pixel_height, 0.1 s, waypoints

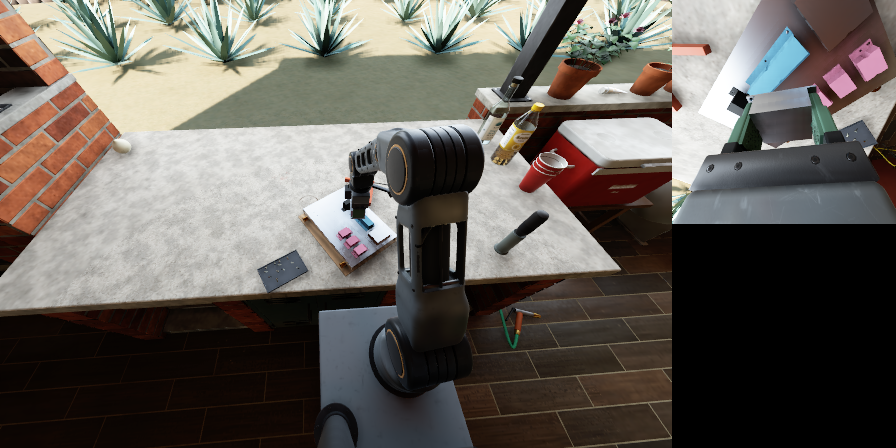R 76 593 502, 0 100 0, -1 0 -100, 56. Base. Head -4 54. Camera 716, 0 81 59, 100 0 0

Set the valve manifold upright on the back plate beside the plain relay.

R335202114501565500490 B500500500 E499500
